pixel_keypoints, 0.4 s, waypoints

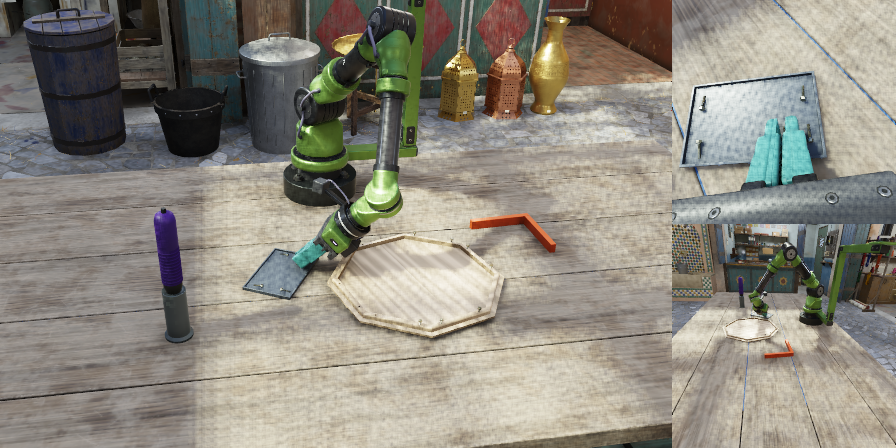R -64 65 1380, -68 51 52, 27 -48 83, 6. Camera 1527, 1 -87 -50

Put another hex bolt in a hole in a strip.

R509495498465547500468539496
